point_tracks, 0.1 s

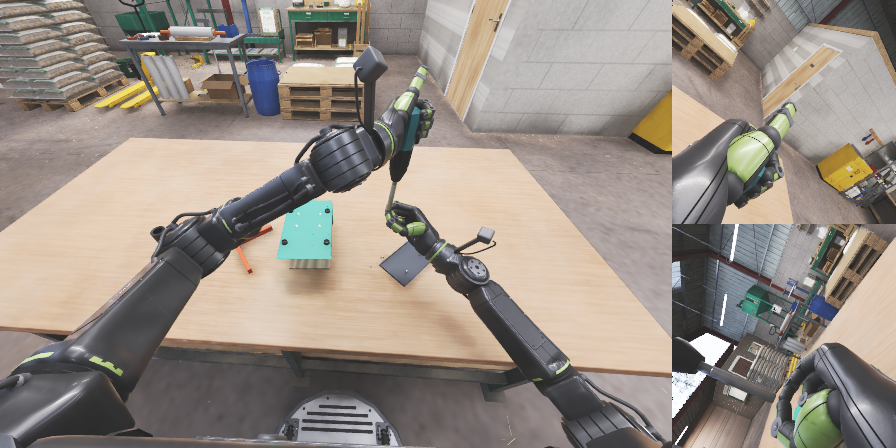R 109 -28 544, -96 -27 -8, 14 -70 70, 0, tips 18 40 106, 19 50 107, 6 44 67, -10 41 59, -21 40 54. L 183 -180 388, 99 -8 15, 16 72 -68, 0, tips 65 -96 79, 22 -37 71, 5 -35 73, -11 -34 73, -29 -48 79. Base. Head 2 47. Camera 1368, 0 -68 -73
0: (429.8, 225.1, 0.554)
1: (382.0, 213.9, 0.537)
2: (382.0, 208.2, 0.551)
3: (0.018, 0.040, 0.106)
4: (0.019, 0.050, 0.107)
5: (0.006, 0.044, 0.067)
6: (-0.010, 0.041, 0.059)
7: (-0.021, 0.040, 0.054)
10: (375.8, 115.2, 0.370)
11: (448.1, 117.1, 0.381)
12: (442.3, 112.2, 0.395)
13: (0.065, -0.096, 0.079)
14: (0.022, -0.037, 0.071)
15: (0.005, -0.035, 0.073)
16: (-0.011, -0.034, 0.073)
17: (-0.029, -0.048, 0.079)
base: (0.000, 0.000, 0.000)
head: (0.034, 0.819)

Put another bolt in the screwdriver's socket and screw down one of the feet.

0: (429.0, 225.7, 0.556)
1: (382.1, 213.5, 0.536)
2: (382.1, 207.7, 0.550)
3: (0.018, 0.042, 0.105)
4: (0.020, 0.048, 0.106)
5: (0.006, 0.044, 0.066)
7: (-0.021, 0.041, 0.053)
10: (376.4, 113.8, 0.369)
11: (448.6, 116.3, 0.381)
12: (442.8, 111.4, 0.394)
14: (0.022, -0.039, 0.065)
15: (0.005, -0.038, 0.065)
16: (-0.011, -0.036, 0.067)
17: (-0.029, -0.048, 0.077)
head: (0.035, 0.820)
